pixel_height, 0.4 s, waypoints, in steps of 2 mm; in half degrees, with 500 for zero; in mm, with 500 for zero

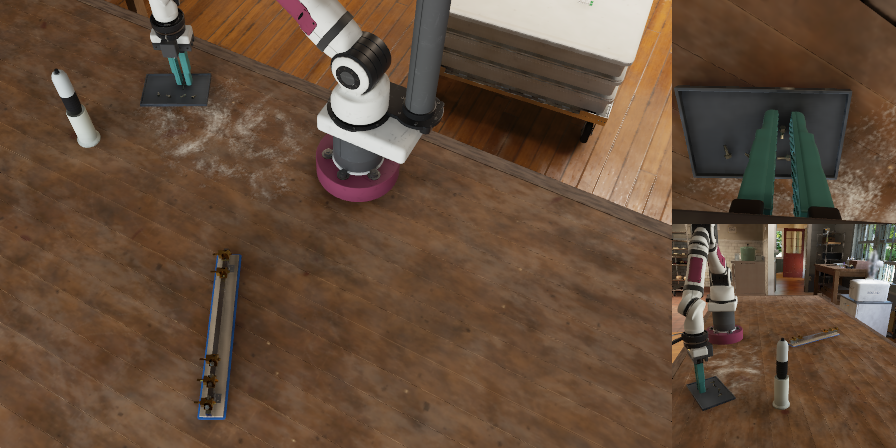R -350 1071 1097, 1 100 -1, 100 -1 -7, 10. Camera 1848, -1 84 55, 100 1 0

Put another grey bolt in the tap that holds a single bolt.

R183078389500500500497
